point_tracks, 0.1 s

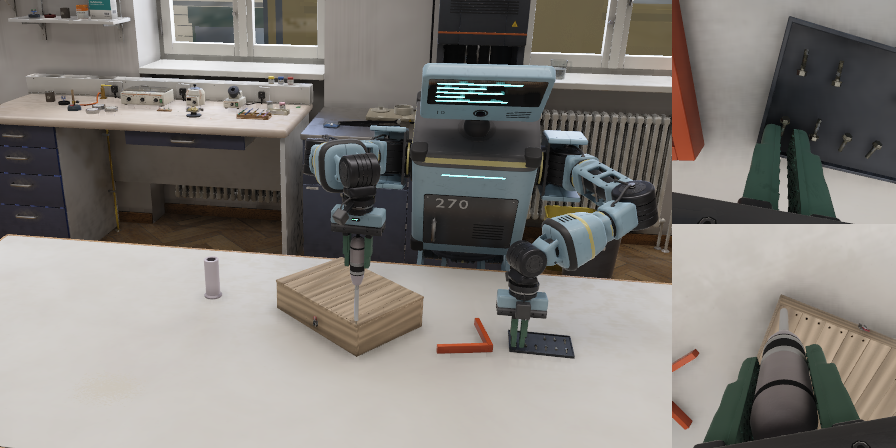R 47 81 1553, -1 93 37, -97 -10 23, 33. L 429 277 1666, -2 95 31, 99 6 -14, 7. Base. Camera 1643, 1 -93 -37
0: (357.5, 208.8, 1.510)
1: (368.2, 261.3, 1.547)
2: (344.8, 258.6, 1.560)
10: (521.7, 293.4, 1.629)
11: (522.6, 340.7, 1.664)
12: (510.7, 339.7, 1.668)
base: (0.000, 0.000, 0.000)

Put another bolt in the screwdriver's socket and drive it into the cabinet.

0: (357.5, 211.3, 1.512)
1: (360.8, 262.8, 1.553)
2: (352.0, 261.8, 1.558)
10: (521.2, 295.1, 1.631)
11: (522.4, 342.3, 1.666)
12: (509.9, 341.3, 1.670)
